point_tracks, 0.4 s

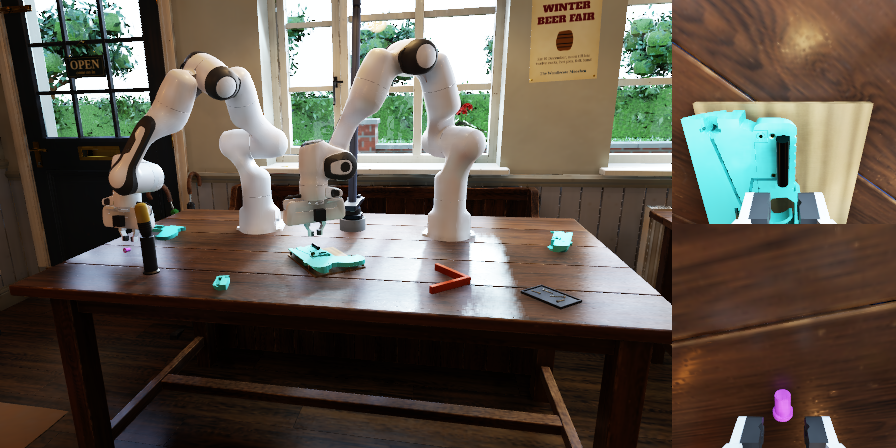R -705 47 1589, -1 99 15, 92 6 -39, 25. L -66 25 1478, 2 97 25, 90 -13 42, 16. Camera 474, -2 -97 -25
0: (126.7, 201.8, 1.571)
1: (123.8, 236.3, 1.598)
2: (133.7, 237.3, 1.580)
10: (312.9, 193.7, 1.448)
11: (319.4, 230.0, 1.486)
12: (308.9, 231.6, 1.471)

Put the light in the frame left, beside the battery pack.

0: (124.8, 204.1, 1.565)
1: (119.3, 239.0, 1.584)
2: (129.9, 240.1, 1.566)
